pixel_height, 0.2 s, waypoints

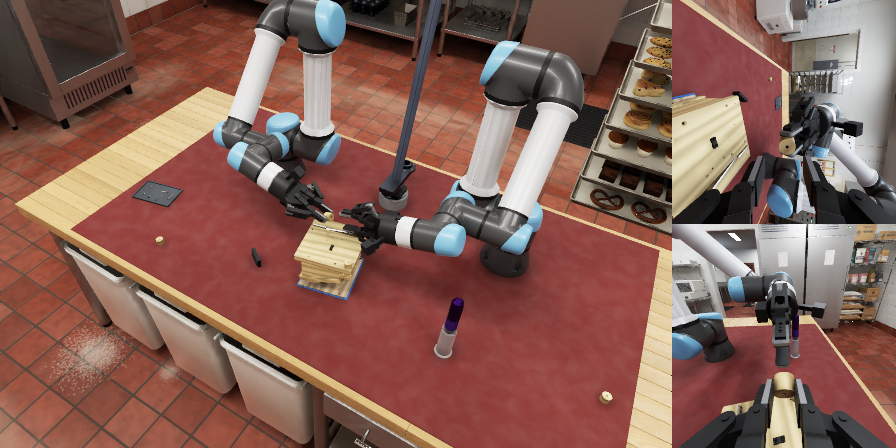R -25 884 956, 82 29 -49, -52 4 -85, 22. L 51 875 913, -82 27 50, -23 -96 14, 41. Camera 1143, 1 70 72, 100 -2 0

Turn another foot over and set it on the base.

R316213253518503512487 L364227265496500494500
